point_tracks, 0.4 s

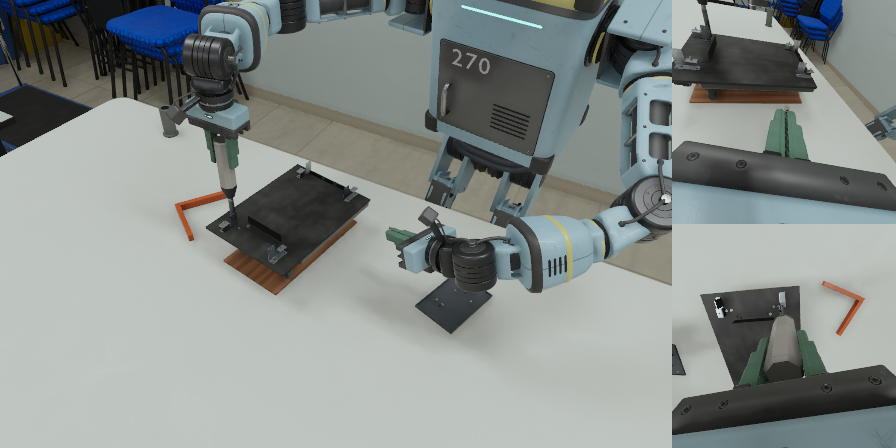R -222 -129 972, -3 74 67, -87 -34 34, 33. L 117 22 990, -56 -23 80, 80 -38 46, 2. Base. Camera 826, 3 -74 -67
0: (215.3, 103.0, 0.892)
1: (234.2, 161.9, 0.963)
2: (212.8, 153.8, 0.981)
10: (435.6, 250.0, 0.894)
11: (396.6, 231.8, 0.995)
12: (388.6, 236.0, 0.985)
base: (0.000, 0.000, 0.000)

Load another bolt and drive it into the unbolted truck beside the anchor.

0: (215.6, 105.1, 0.895)
1: (228.0, 161.1, 0.971)
2: (219.6, 158.0, 0.978)
10: (433.8, 247.6, 0.896)
11: (394.8, 229.9, 0.996)
12: (387.3, 233.8, 0.987)
